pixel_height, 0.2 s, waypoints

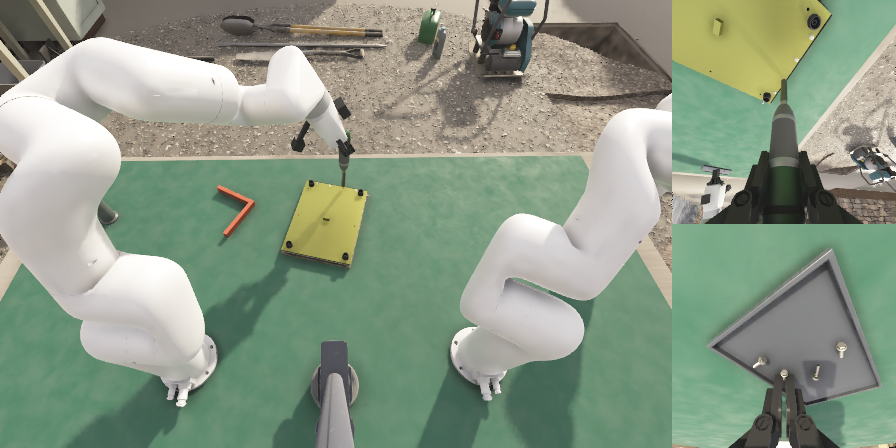R 682 764 455, -29 93 -24, 64 0 -76, 4. L 21 592 633, 44 89 14, -31 0 95, 29. Camera 795, 0 84 55, 100 0 0

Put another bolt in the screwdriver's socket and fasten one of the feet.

R585236031500500500502 L343143201500500500471
